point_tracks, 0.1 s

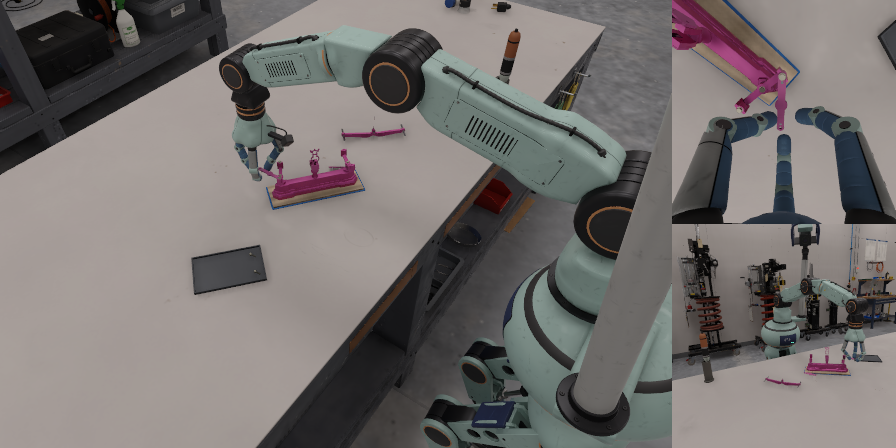R -175 -127 1155, 0 69 72, -89 33 -31, 27, tips 0 -18 144, 20 12 146, -20 12 146. Base. Camera 836, -1 -69 -73
0: (252.2, 123.9, 1.068)
1: (268.2, 164.5, 1.162)
2: (248.9, 170.7, 1.147)
3: (0.000, -0.018, 0.144)
4: (0.020, 0.012, 0.146)
5: (-0.020, 0.012, 0.146)
base: (0.000, 0.000, 0.000)

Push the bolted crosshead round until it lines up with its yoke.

0: (253.9, 122.2, 1.071)
1: (270.4, 163.3, 1.164)
2: (249.7, 168.5, 1.151)
3: (0.000, -0.021, 0.145)
5: (-0.021, 0.012, 0.146)
